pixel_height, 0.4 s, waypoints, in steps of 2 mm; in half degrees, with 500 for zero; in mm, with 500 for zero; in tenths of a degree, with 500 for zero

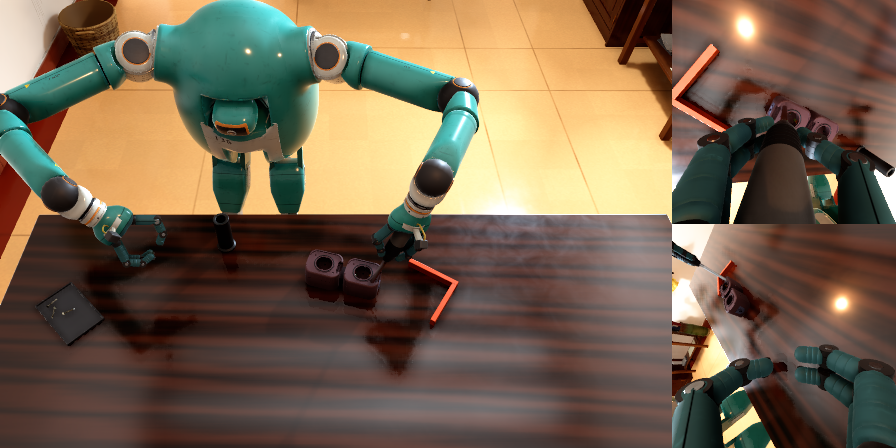R -391 1023 762, 70 71 -8, -61 54 -58, 20, tips 0 -19 130, 12 18 131, -12 18 131. L 129 1004 748, -28 96 -4, -95 -28 -16, 24, tips 0 21 145, 12 -19 146, -12 -22 147. Base. Camera 1935, 1 77 64, 100 -1 0

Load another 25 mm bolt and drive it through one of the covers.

R158250456500500500499i500499500m500499500 L397251463497500516485t500482493i500514495m500516495
